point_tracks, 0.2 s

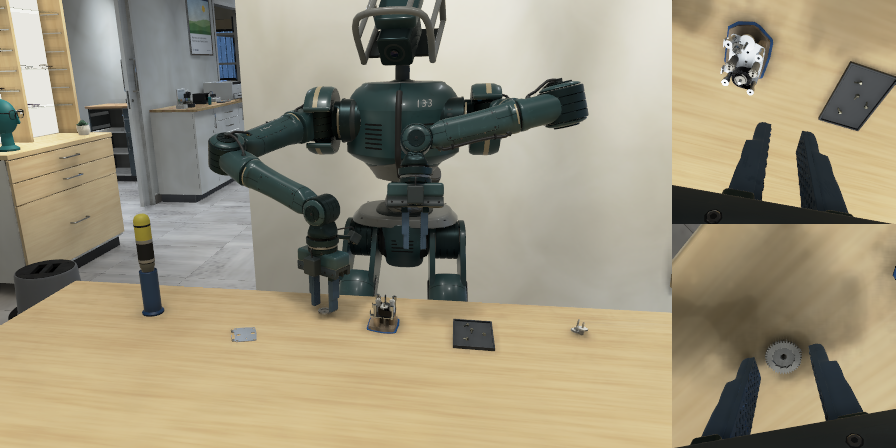R -25 171 1207, 2 96 28, 76 17 -63, 41. L 159 39 1114, -2 100 -2, 99 1 -13, 22. Base. Camera 530, -3 -96 -28
0: (321.9, 249.4, 1.174)
1: (313.4, 298.0, 1.226)
2: (334.0, 305.1, 1.188)
10: (414.3, 183.0, 1.117)
11: (424.3, 242.6, 1.112)
12: (403.1, 242.3, 1.117)
base: (0.000, 0.000, 0.000)

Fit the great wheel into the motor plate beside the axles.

0: (322.0, 253.4, 1.176)
1: (313.1, 301.5, 1.230)
2: (334.6, 309.1, 1.189)
